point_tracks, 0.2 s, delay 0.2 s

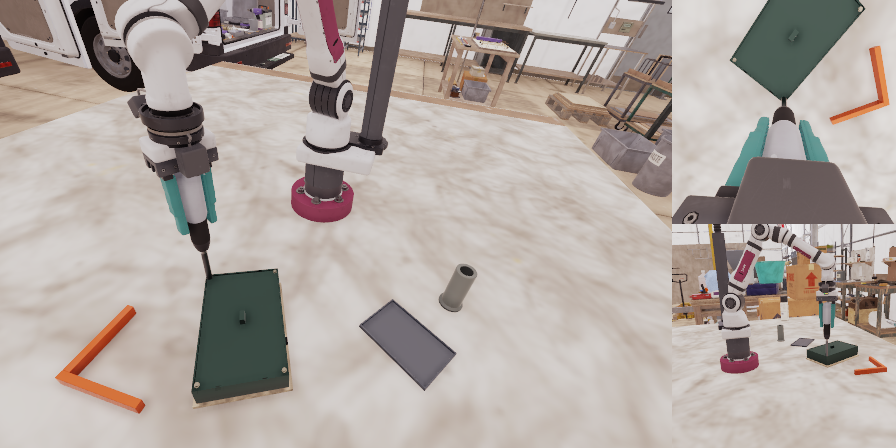R -214 -6 478, -10 77 63, -68 40 -61, 34. Camera 1258, 10 -78 -62
0: (179.7, 147.1, 0.403)
1: (212.3, 212.4, 0.494)
2: (178.7, 226.2, 0.461)

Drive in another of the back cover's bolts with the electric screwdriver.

0: (180.3, 150.2, 0.406)
1: (202.9, 219.5, 0.486)
2: (190.6, 224.6, 0.474)
